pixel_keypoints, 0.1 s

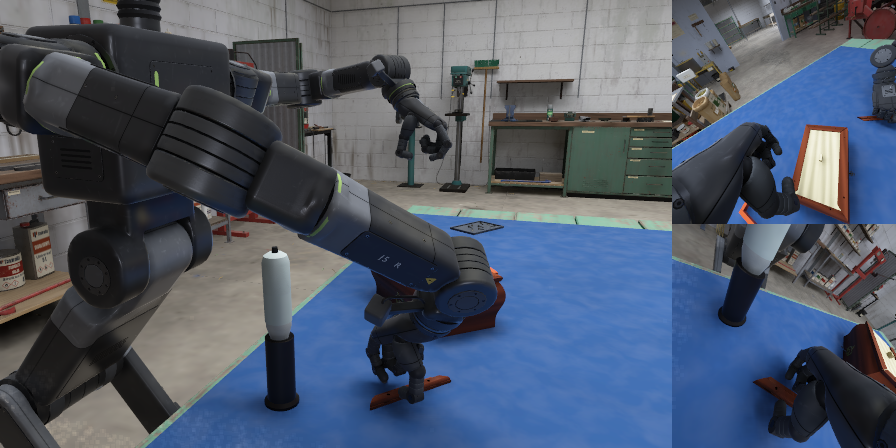R 81 232 699, 2 98 22, -48 -18 86, 19, tips 17 23 106, 17 71 108, 6 43 74, -10 41 66, -21 40 59. L 171 -124 1021, -13 99 1, -86 -12 50, 21, tips 17 -22 106, 17 -72 107, 6 -44 74, -10 -40 66, -21 -39 60. Base. Camera 401, -1 -97 -24

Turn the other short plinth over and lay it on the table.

R558629502564758505550741499t500501500i500500500m500500500r500500500l500500500 L591320500573407502593408499t500500499i500500500m500500500r500500499l500500500 B500500500
